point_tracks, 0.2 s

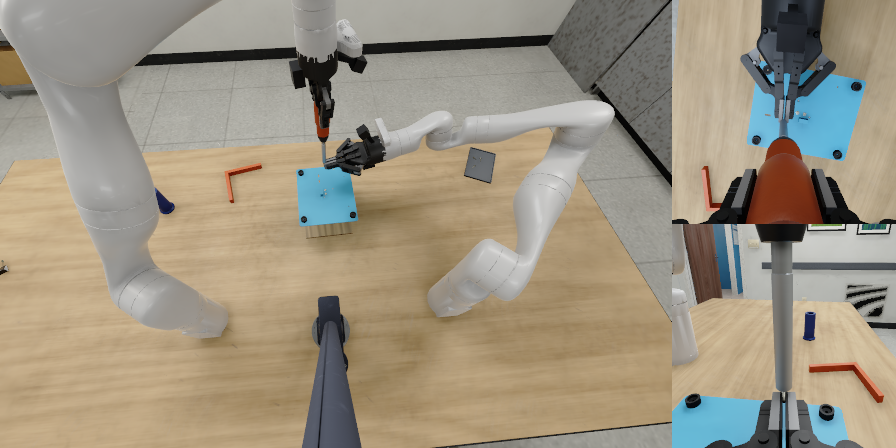R -10 -174 784, -96 27 5, -22 -86 46, 2. L -33 -252 623, 1 46 89, 29 85 -44, 37. Camera 807, 0 -47 -88
0: (372.2, 149.7, 0.778)
1: (332.3, 164.8, 0.779)
2: (330.7, 159.0, 0.789)
10: (316.9, 59.1, 0.517)
11: (324.1, 120.1, 0.611)
12: (317.3, 103.4, 0.636)

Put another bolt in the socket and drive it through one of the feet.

0: (372.2, 149.7, 0.777)
1: (332.2, 164.5, 0.779)
2: (330.7, 159.2, 0.788)
10: (316.7, 59.2, 0.515)
11: (321.1, 114.7, 0.617)
12: (320.1, 108.5, 0.626)
